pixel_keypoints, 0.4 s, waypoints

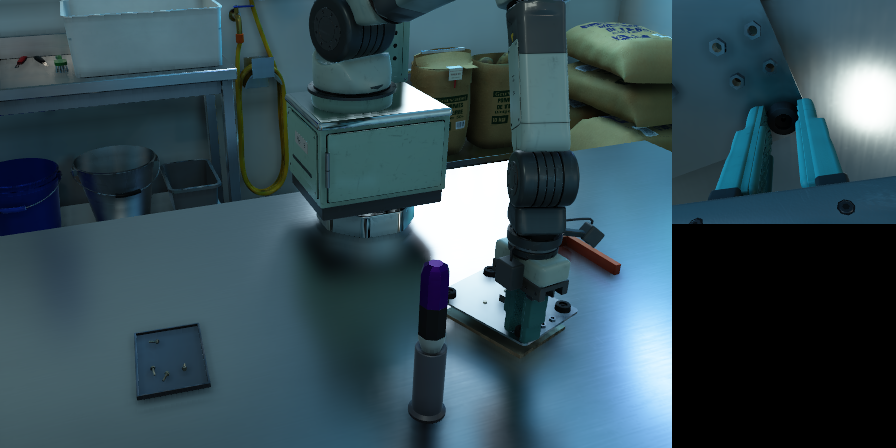R 260 143 956, 1 90 44, 46 39 -80, 22. Camera 1364, -1 -90 -44

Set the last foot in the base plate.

R694539500671638505696667496
